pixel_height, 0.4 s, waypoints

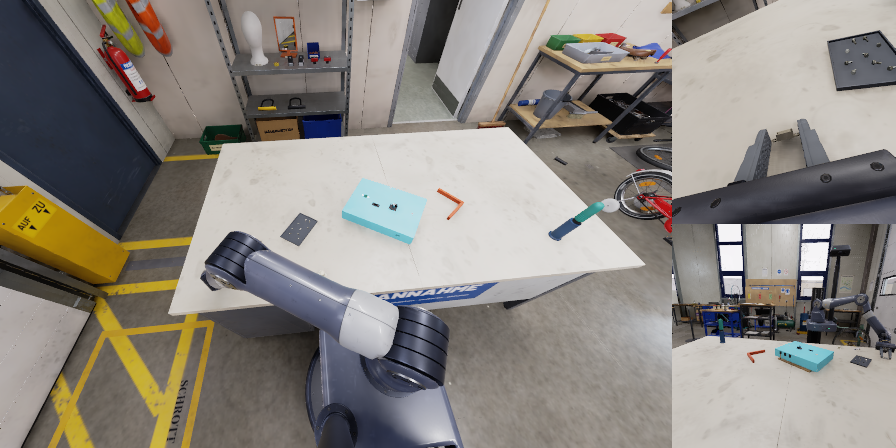R -330 780 472, 22 48 85, 97 0 -25, 34. Base. Head -6 54. Camera 801, 0 81 59, 100 0 0

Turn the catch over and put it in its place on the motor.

R254243015500500499494 B500500500
